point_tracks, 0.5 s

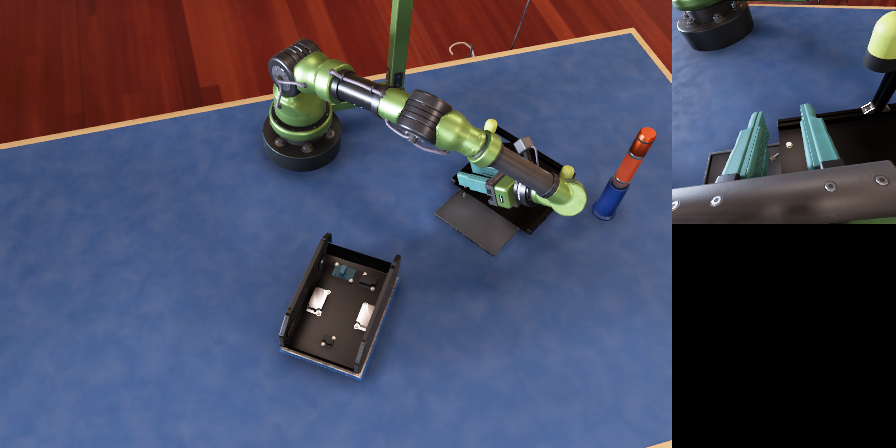R 274 -104 1331, -66 -25 71, 68 -60 42, 34. Camera 1086, 0 -57 -82
0: (520.5, 184.5, 1.246)
1: (461.8, 179.6, 1.319)
2: (477.7, 164.5, 1.342)

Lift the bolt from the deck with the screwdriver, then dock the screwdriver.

0: (522.3, 178.5, 1.234)
1: (463.0, 175.1, 1.309)
2: (478.8, 159.9, 1.331)
